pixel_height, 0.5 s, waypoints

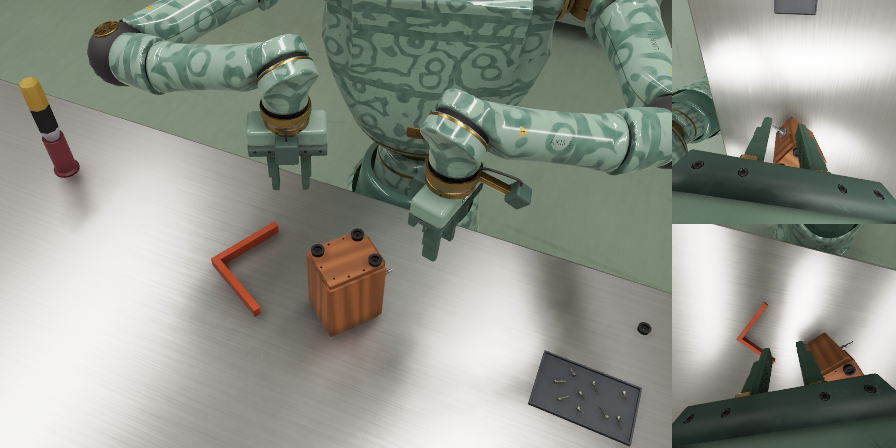R -67 744 689, 0 100 -1, 100 0 3, 34. L 144 728 560, 0 100 -1, -60 -1 -80, 34. Base. Camera 933, 0 78 63, 100 0 0

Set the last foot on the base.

L517256177501498499509 B500500500
